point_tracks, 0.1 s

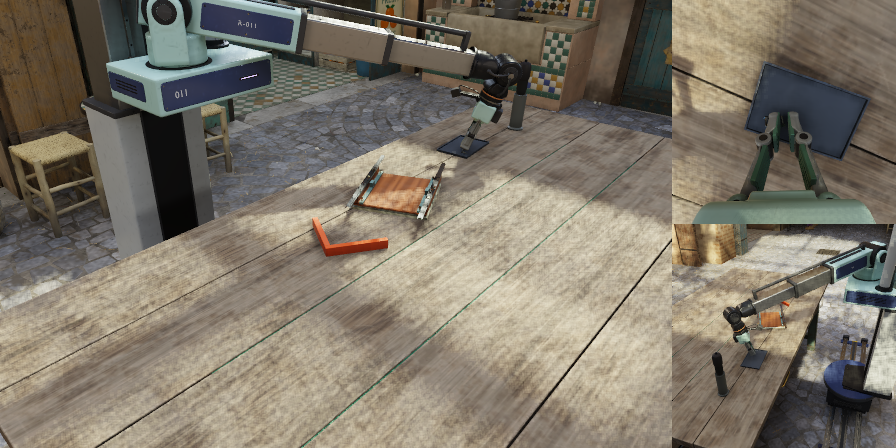R 375 -232 1583, -32 77 56, 30 -47 83, 10. Base. Camera 610, 0 -87 -50
0: (485.4, 105.0, 1.516)
1: (465.0, 143.9, 1.570)
2: (466.1, 140.2, 1.595)
base: (0.000, 0.000, 0.000)

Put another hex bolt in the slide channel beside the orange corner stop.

0: (485.4, 104.7, 1.517)
1: (465.2, 143.7, 1.570)
2: (466.0, 140.0, 1.595)
